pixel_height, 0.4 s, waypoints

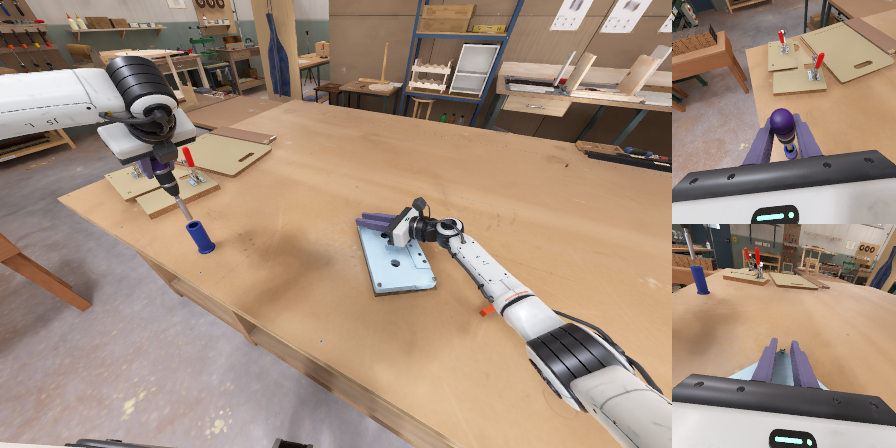R 86 477 534, -75 33 58, 61 1 79, 25. L -407 258 463, -56 70 44, 61 0 79, 34. Base. Camera 529, 0 68 73, 100 0 0

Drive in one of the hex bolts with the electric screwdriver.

R362218054500500500501 L158167272500500500490 B500500500
